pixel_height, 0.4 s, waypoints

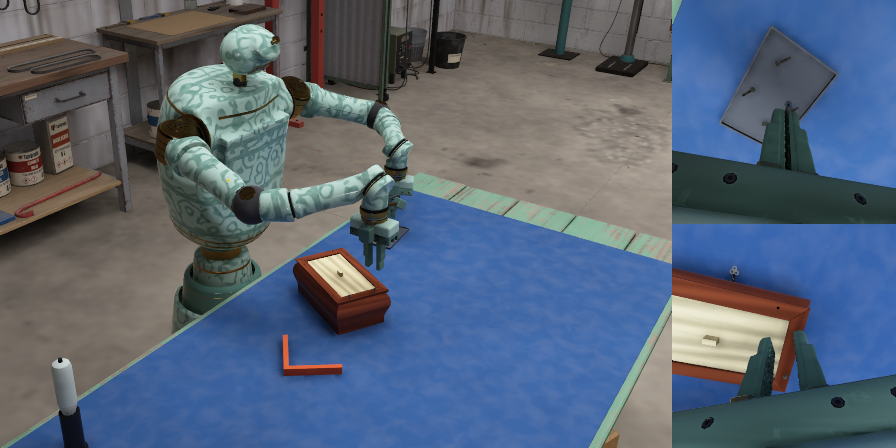R 113 922 1608, 4 100 2, 81 -3 -59, 21. L 190 1014 2068, -3 100 -2, 99 3 -14, 2. Base. Camera 1087, 1 45 89, 100 -2 0

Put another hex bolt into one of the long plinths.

R362239184513519481497 L385201133498452517502 B500500500
